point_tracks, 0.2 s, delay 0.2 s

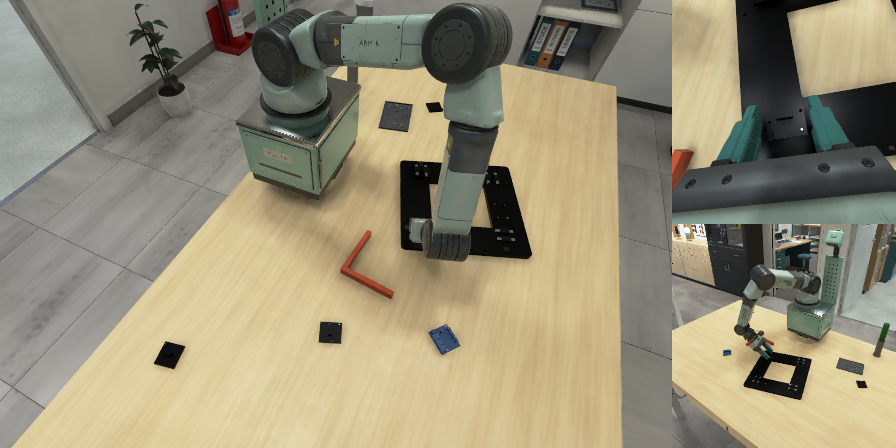R 220 3 889, 8 -13 99, 99 8 -7, 54. Camera 743, -1 -61 -79
0: (434.0, 231.7, 0.770)
1: (409.4, 223.0, 0.891)
2: (439.8, 225.4, 0.886)

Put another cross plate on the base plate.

0: (433.4, 226.1, 0.742)
1: (408.1, 219.8, 0.864)
2: (439.5, 222.1, 0.858)
